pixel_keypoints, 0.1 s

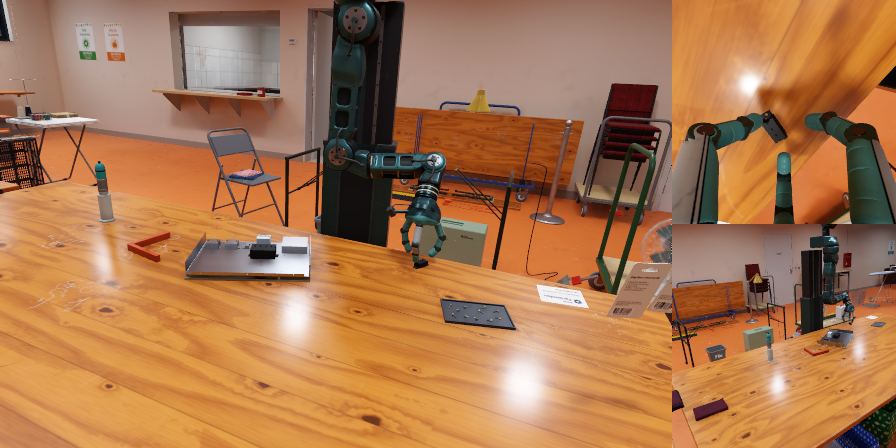R 232 79 1172, -5 94 34, 39 -29 87, 57, tips 0 -37 152, 32 18 152, -32 18 152. Base. Camera 494, 5 -94 -34

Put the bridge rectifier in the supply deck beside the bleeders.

R586484502577553499584536505t500500500i500500500m500500500 B500500500
